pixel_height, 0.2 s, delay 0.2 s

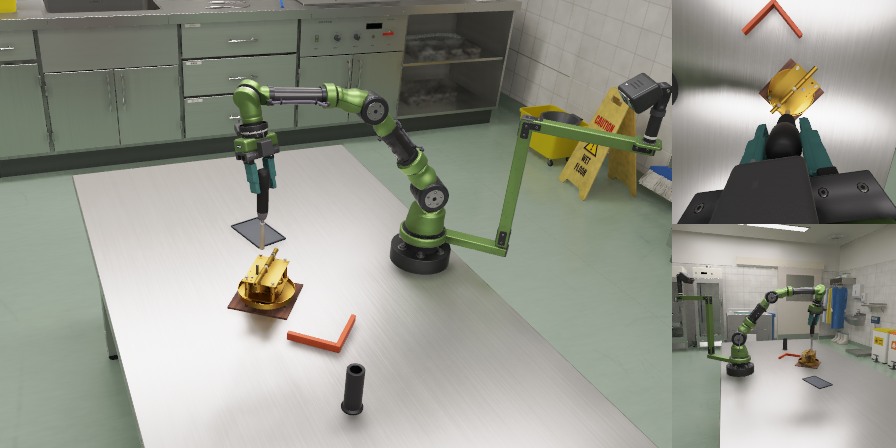R -124 781 1534, 19 96 -21, -75 1 -66, 38. Camera 1079, 3 50 87, 100 -7 0

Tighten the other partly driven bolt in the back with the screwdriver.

R261188282500500500462
